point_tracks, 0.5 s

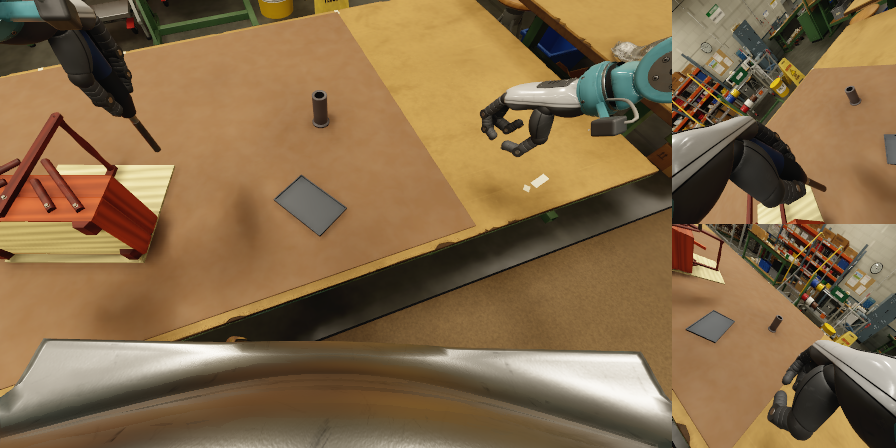R 278 -137 506, -11 53 84, -56 -73 38, 5, tips 18 33 106, 18 62 108, 6 43 74. L -288 -175 383, -2 45 89, 14 88 -45, 25, tips 16 -19 124, 23 -59 125, 6 -59 125. Base. Camera 1354, 0 -46 -89
0: (545.4, 78.7, 0.405)
1: (501.1, 148.5, 0.501)
2: (490.2, 139.6, 0.511)
3: (0.018, 0.033, 0.106)
4: (0.018, 0.062, 0.108)
5: (0.006, 0.043, 0.074)
10: (32.3, -20.0, 0.276)
11: (111.6, 101.4, 0.373)
12: (118.2, 78.1, 0.393)
13: (0.016, -0.019, 0.124)
14: (0.023, -0.059, 0.125)
15: (0.006, -0.059, 0.125)
base: (0.000, 0.000, 0.000)

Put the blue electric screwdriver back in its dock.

0: (545.3, 78.5, 0.405)
1: (501.1, 148.4, 0.501)
2: (490.0, 139.4, 0.511)
3: (0.018, 0.034, 0.106)
4: (0.018, 0.061, 0.107)
5: (0.006, 0.044, 0.074)
10: (31.6, -21.3, 0.275)
11: (112.3, 96.7, 0.375)
12: (116.7, 81.2, 0.388)
13: (0.016, -0.037, 0.121)
14: (0.022, -0.050, 0.122)
15: (0.006, -0.050, 0.121)
base: (0.077, -0.132, 0.076)
